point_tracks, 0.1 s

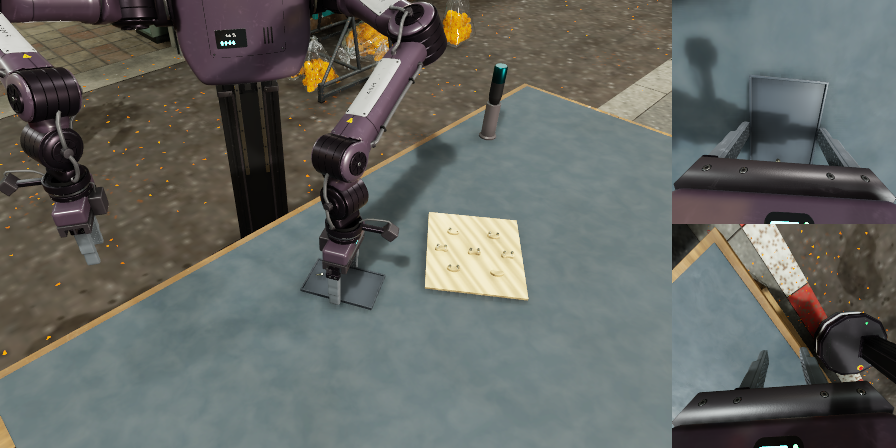R -422 41 923, 1 77 63, -23 -62 75, 44. L 16 111 1059, 1 77 64, -34 60 -72, 96. Base. Camera 772, -1 -77 -64
0: (70.6, 190.7, 0.847)
1: (90.9, 258.7, 0.899)
2: (95.0, 234.9, 0.948)
10: (343.2, 233.2, 0.983)
11: (333.0, 299.0, 1.017)
12: (352.3, 259.8, 1.101)
base: (0.000, 0.000, 0.000)

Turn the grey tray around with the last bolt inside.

0: (70.6, 191.1, 0.847)
1: (91.0, 259.1, 0.899)
2: (95.0, 235.3, 0.947)
10: (343.3, 233.9, 0.983)
11: (331.5, 302.1, 1.013)
12: (353.1, 258.3, 1.107)
